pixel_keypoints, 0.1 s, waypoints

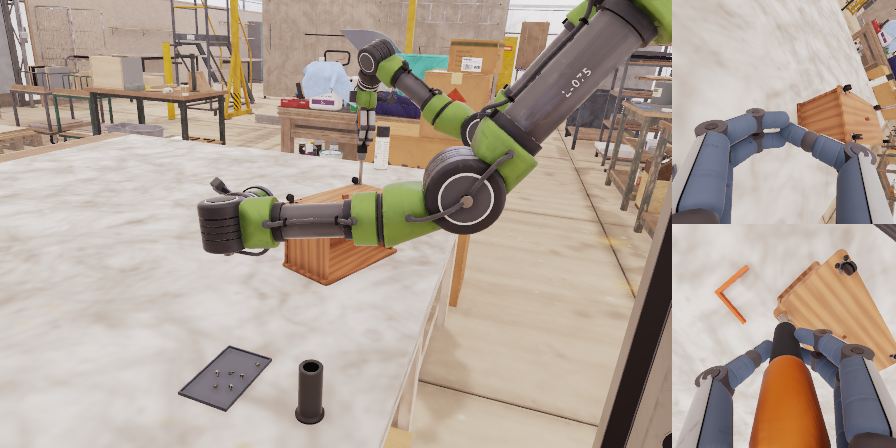R 75 -241 1372, -7 94 35, 19 35 -92, 18, tips 0 -18 144, 12 19 146, -12 17 146. L -175 5 950, -24 24 94, 63 -70 34, 0, tips 0 5 129, 12 -4 131, -12 -4 131. Base. Camera 565, 4 -93 -35

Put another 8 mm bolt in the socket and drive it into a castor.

R529316504524378498526381508t500520491i500483494m500483493 L416478502414497502407508502t500500500i500502499m500502499 B500500501
